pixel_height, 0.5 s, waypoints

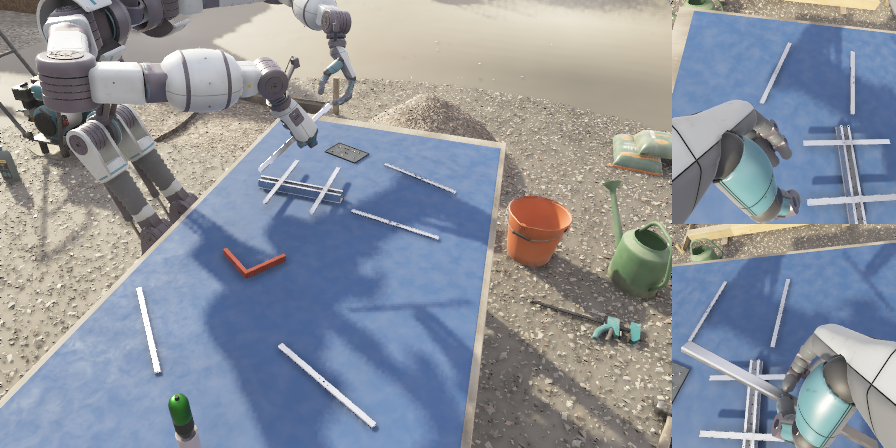R -102 681 1356, -17 72 67, 71 57 -42, 1, tips 24 42 134, 27 71 136, 9 55 78. L -13 706 1731, -54 71 -44, -82 -57 9, 43, tips 21 -27 153, 33 -91 155, 9 -90 154. Base. Camera 968, 1 59 81, 100 -2 0

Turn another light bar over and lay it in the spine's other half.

R313133261548544529499t501506498i501494498m500500500 L334105248479456552487t500493499i500506499m500505499 B500500500
